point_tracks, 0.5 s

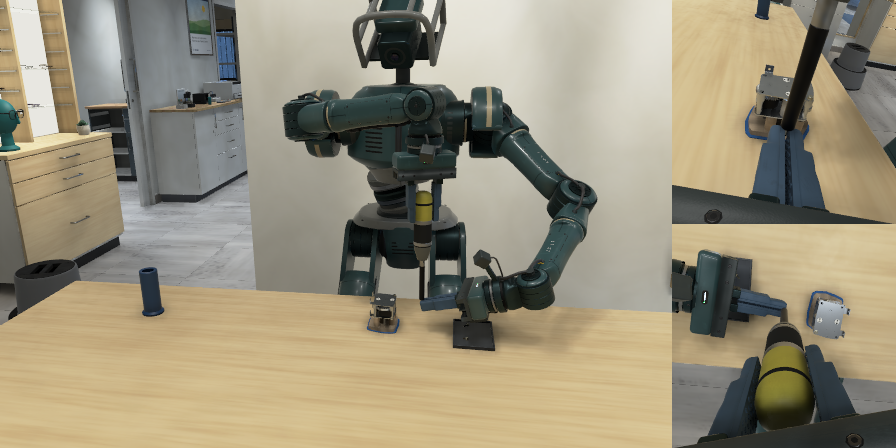R 167 -17 1061, 3 96 28, -99 7 -13, 35. L 183 161 1110, -89 19 41, 36 -27 89, 2. Base. Camera 530, -3 -96 -28
0: (423.2, 151.8, 1.027)
1: (436.0, 213.1, 1.065)
2: (408.3, 214.9, 1.058)
10: (486.3, 295.0, 1.061)
11: (427.5, 301.0, 1.120)
12: (425.2, 305.4, 1.101)
base: (0.000, 0.000, 0.000)

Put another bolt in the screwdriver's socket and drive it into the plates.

0: (423.3, 151.4, 1.028)
1: (427.3, 213.3, 1.063)
2: (417.2, 213.9, 1.060)
10: (486.3, 294.7, 1.060)
11: (427.9, 299.8, 1.124)
12: (424.6, 306.1, 1.096)
